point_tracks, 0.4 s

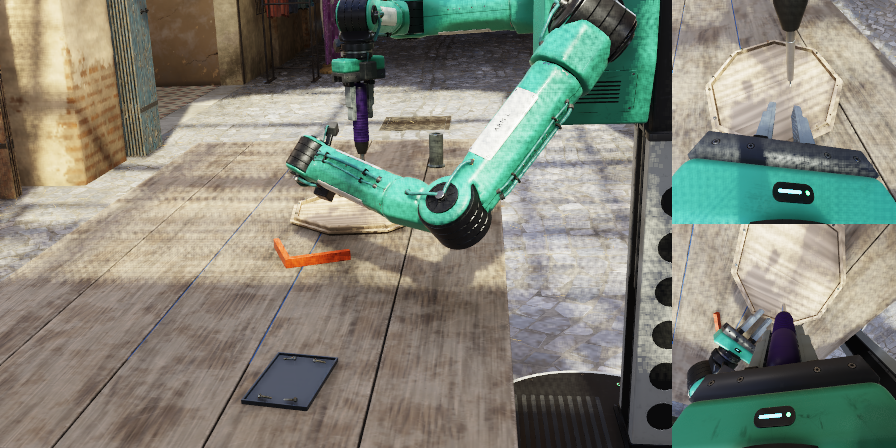R 53 -240 1843, 5 96 28, 81 -20 55, 33. L 24 -68 1836, 37 29 88, 85 28 -45, 24. Base. Camera 589, -5 -95 -31
0: (357.0, 56.8, 1.810)
1: (349.5, 114.2, 1.829)
2: (369.1, 111.1, 1.858)
10: (325.1, 173.0, 1.730)
11: (354.9, 194.5, 1.826)
12: (337.6, 189.1, 1.845)
base: (0.000, 0.000, 0.000)

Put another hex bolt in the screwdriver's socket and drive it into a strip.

0: (390.0, 57.6, 1.861)
1: (384.1, 113.1, 1.868)
2: (399.4, 112.0, 1.892)
10: (333.9, 155.8, 1.736)
11: (355.8, 198.2, 1.811)
12: (342.9, 189.1, 1.838)
